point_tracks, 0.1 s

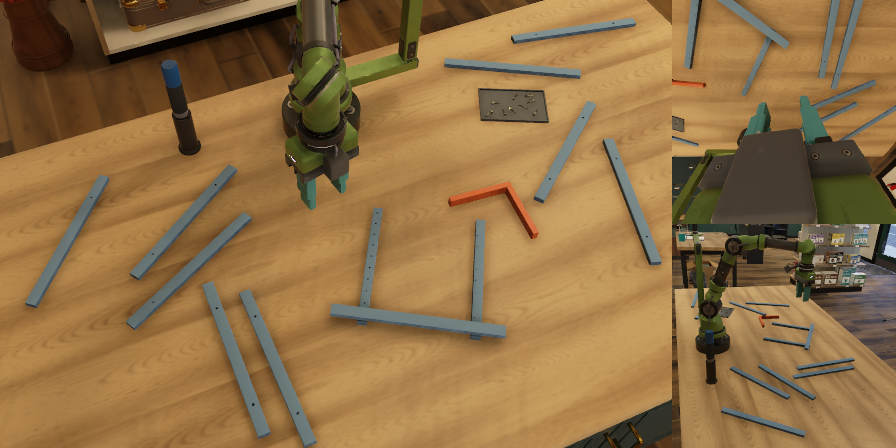R -19 -51 1098, 1 57 82, -83 46 -32, 44. Camera 1171, -1 -57 -82
0: (320.7, 136.3, 1.000)
1: (339.8, 179.9, 1.109)
2: (304.7, 198.9, 1.088)

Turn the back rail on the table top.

0: (341.7, 163.7, 1.023)
1: (356.5, 201.9, 1.134)
2: (326.2, 224.8, 1.109)
